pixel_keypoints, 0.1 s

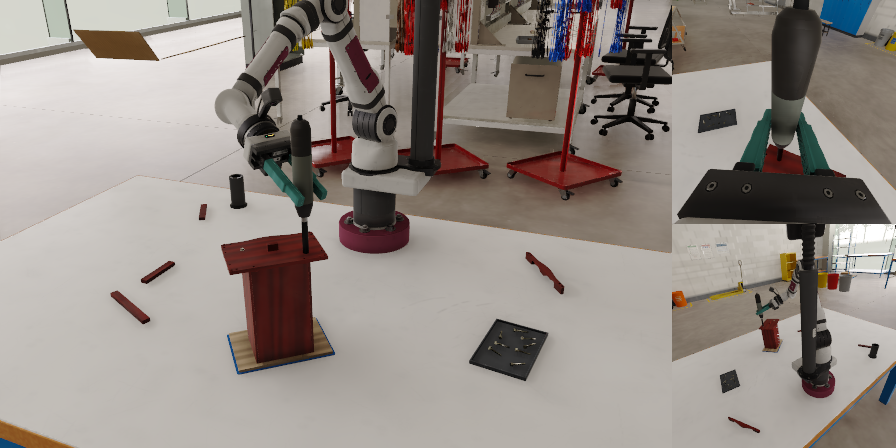R -42 -46 960, 55 66 -51, -80 26 -54, 32. Camera 649, -2 -91 -41

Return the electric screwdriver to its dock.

R435390501483454499461463505
